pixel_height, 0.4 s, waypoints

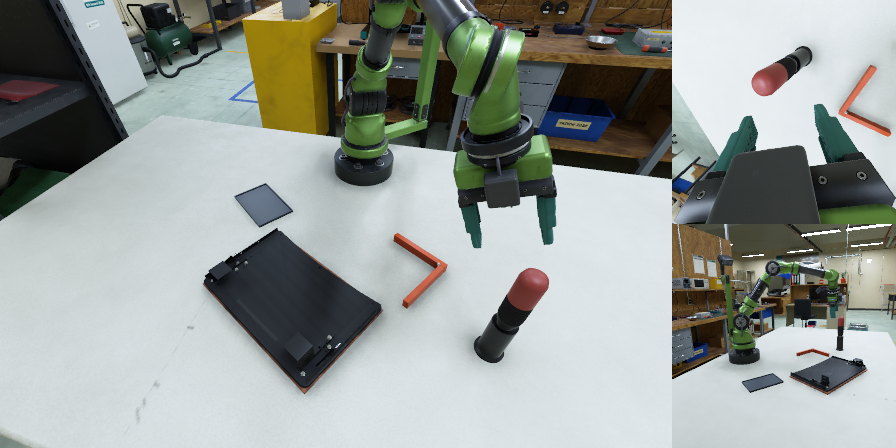R 221 306 300, 37 92 -14, -87 39 30, 70. Camera 542, -2 69 73, 100 2 0

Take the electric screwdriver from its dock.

R540250242482463538500
